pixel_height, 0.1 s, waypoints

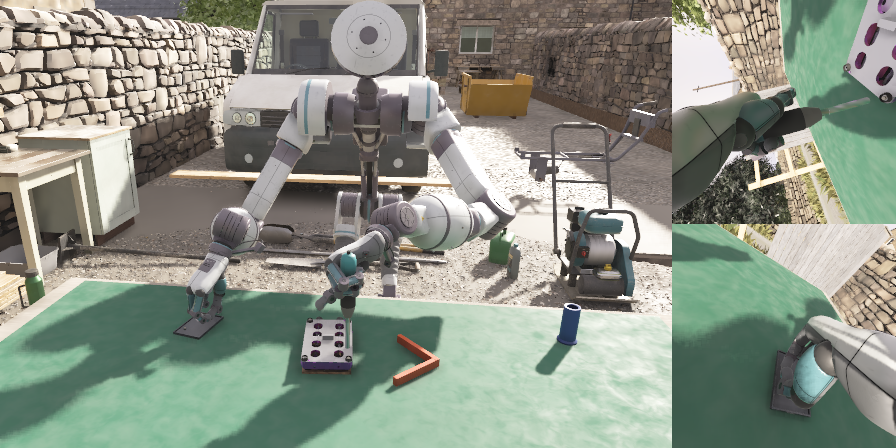R -329 666 1166, -4 100 -6, -52 -7 -85, 0, tips 24 49 133, 28 65 135, 9 55 82. L 35 483 916, 7 40 -92, 100 3 9, 0, tips 84 -118 97, 30 -39 89, 7 -40 73. Base. Camera 689, 0 33 95, 100 0 0

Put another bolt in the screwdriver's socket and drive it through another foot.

R214308056485473517500t500503499i500497499m500500500 L344290233501501500500t498500500i501500493m500495499 B500500500
